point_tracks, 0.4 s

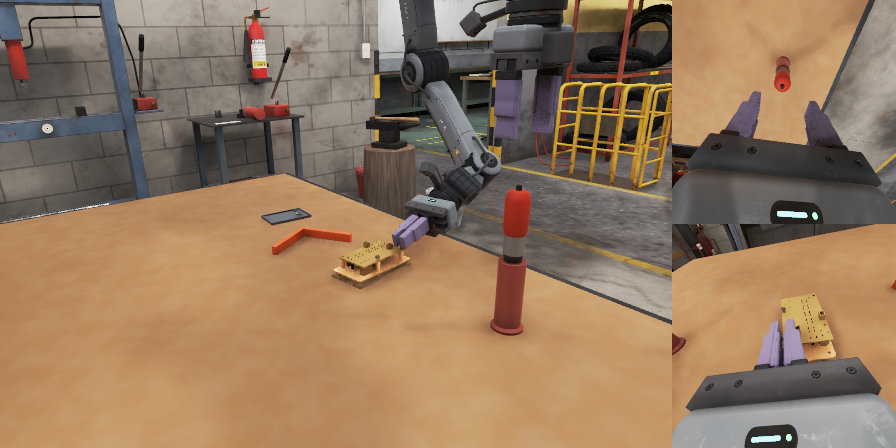R 129 29 921, -69 52 -51, -68 -22 70, 8. L 249 -129 620, 4 94 34, 85 -21 49, 62. Base. Camera 400, -4 -94 -33
0: (436.2, 206.7, 0.982)
1: (406.7, 239.4, 0.911)
2: (395.5, 236.0, 0.931)
10: (533.1, 27.2, 0.579)
11: (543.7, 122.2, 0.640)
12: (503.1, 129.1, 0.600)
base: (0.000, 0.000, 0.000)

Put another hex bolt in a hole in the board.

0: (436.2, 206.7, 0.982)
1: (409.7, 240.3, 0.906)
2: (392.5, 235.1, 0.936)
